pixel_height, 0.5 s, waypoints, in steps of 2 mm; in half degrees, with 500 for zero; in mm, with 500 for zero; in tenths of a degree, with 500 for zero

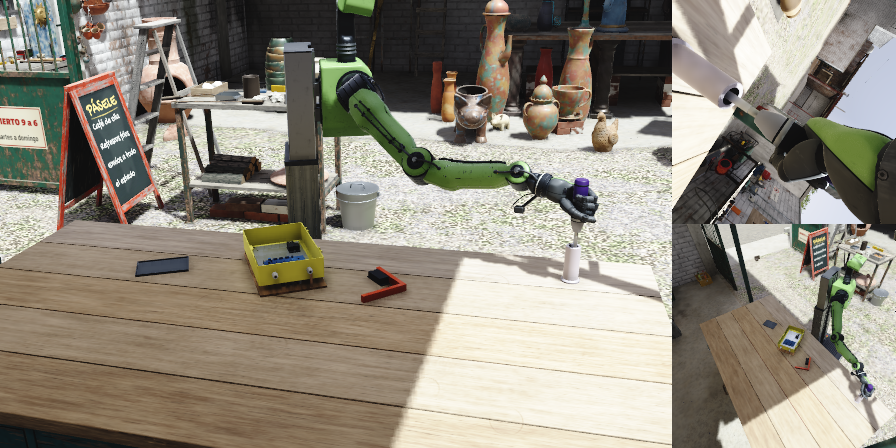R 617 622 1596, 24 12 -96, 96 15 25, 0, tips 36 65 102, 20 36 70, 5 35 70, -9 31 65. Base. Camera 1590, -1 37 93, 100 3 0

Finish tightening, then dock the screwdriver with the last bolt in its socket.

R591226468500497500500t498504498i502510485m501509489r499512486 B500500500
